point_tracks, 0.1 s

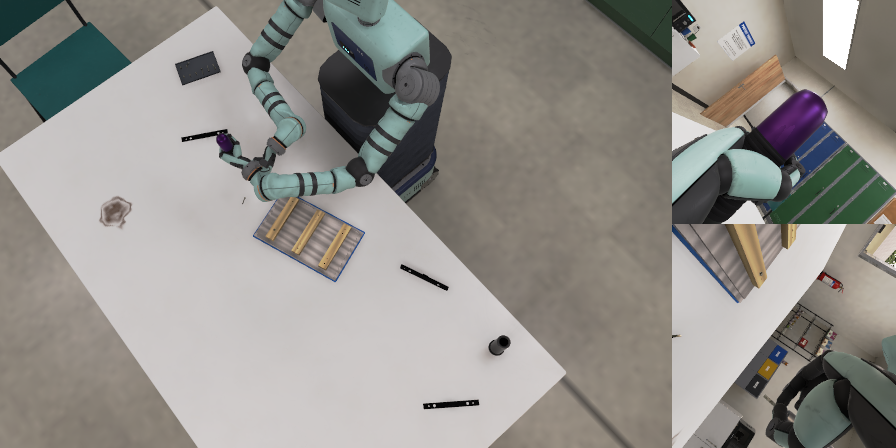R -284 -159 1935, -93 24 27, 14 93 -34, 0, tips 14 34 91, 16 45 92, 6 36 59. L -315 -264 1792, -16 -98 15, 99 -15 6, 0, tips 31 -52 87, 16 -28 63, 5 -27 62. Base. Camera 1909, -5 -34 -94
0: (279.4, 162.3, 1.903)
1: (244.3, 169.5, 1.939)
2: (244.8, 175.2, 1.932)
3: (0.014, 0.034, 0.091)
4: (0.016, 0.045, 0.092)
5: (0.006, 0.036, 0.059)
10: (232.0, 171.7, 1.774)
11: (229.9, 131.4, 1.793)
12: (223.0, 132.4, 1.791)
13: (0.031, -0.052, 0.087)
14: (0.016, -0.028, 0.063)
15: (0.005, -0.027, 0.062)
base: (0.000, 0.000, 0.000)

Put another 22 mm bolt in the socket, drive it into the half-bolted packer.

0: (279.4, 162.2, 1.903)
1: (244.3, 169.4, 1.939)
2: (244.9, 175.2, 1.932)
3: (0.015, 0.036, 0.090)
4: (0.016, 0.043, 0.091)
10: (232.5, 171.5, 1.774)
11: (230.5, 131.3, 1.794)
12: (223.6, 132.3, 1.792)
13: (0.028, -0.063, 0.080)
14: (0.016, -0.039, 0.041)
15: (0.005, -0.036, 0.044)
